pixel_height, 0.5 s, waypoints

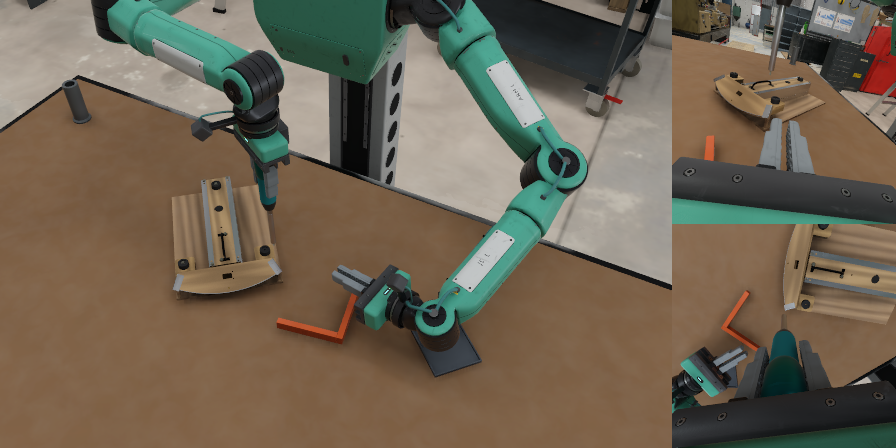R -124 748 802, 1 100 0, -53 1 85, 34. L 7 926 741, -78 10 62, 62 -5 79, 7. Base. Camera 1034, 0 73 69, 100 0 0

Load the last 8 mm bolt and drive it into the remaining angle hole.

R227193239500500500467 L379288094480489434502 B500500500
